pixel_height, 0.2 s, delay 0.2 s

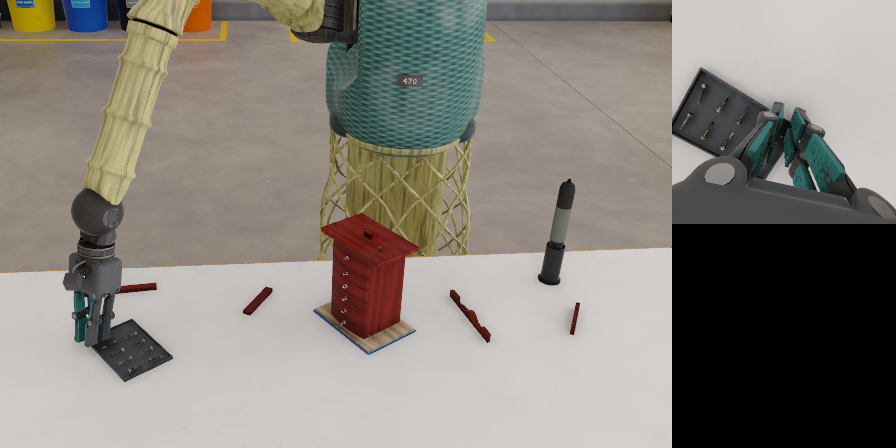R -418 822 1056, -11 97 -19, -85 1 52, 13. Base. Camera 854, 1 49 87, 100 -3 0

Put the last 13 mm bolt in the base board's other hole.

R092333028500500500500 B500500500
